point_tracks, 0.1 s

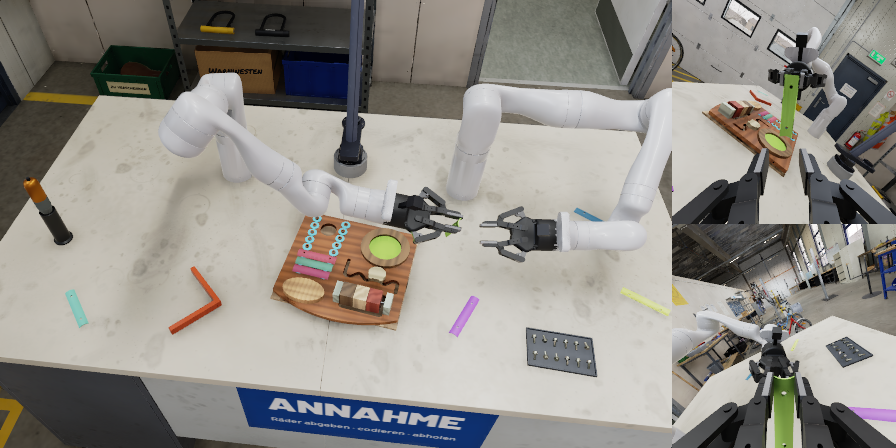R 255 -5 1192, 98 20 2, -19 95 -24, 21. L 366 24 1270, -100 -2 6, 2 -99 14, 33. Camera 1103, 0 -66 -75
0: (396.8, 209.5, 1.190)
1: (450.7, 211.7, 1.197)
2: (448.0, 229.4, 1.187)
10: (541.0, 234.0, 1.263)
11: (489.2, 221.9, 1.274)
12: (489.6, 244.3, 1.266)

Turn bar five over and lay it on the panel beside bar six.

0: (394.0, 205.5, 1.185)
1: (445.2, 213.6, 1.208)
2: (442.2, 229.1, 1.196)
10: (551.7, 230.8, 1.265)
11: (499.2, 224.6, 1.272)
12: (501.7, 247.1, 1.269)
